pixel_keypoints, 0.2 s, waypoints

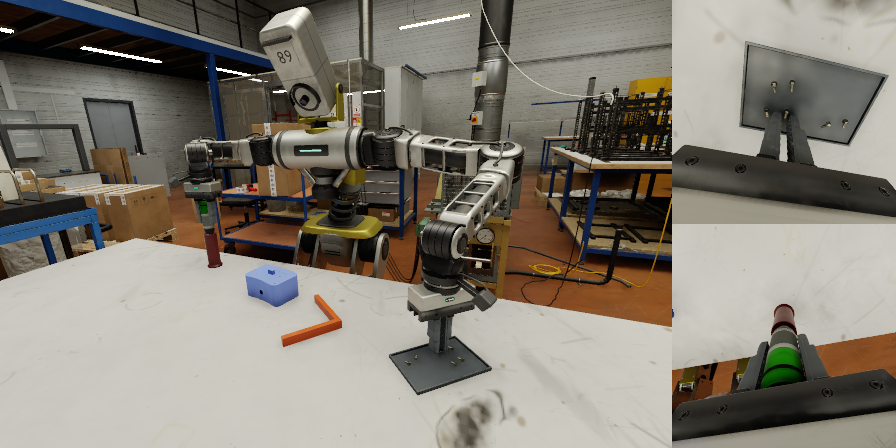R -410 -14 1003, 4 96 27, -91 -7 41, 35. L 194 226 591, 5 96 28, -95 13 -28, 9. Base. Camera 406, -5 -96 -28

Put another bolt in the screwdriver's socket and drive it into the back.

R366437500377493502367491498 L604592501592681500609674503
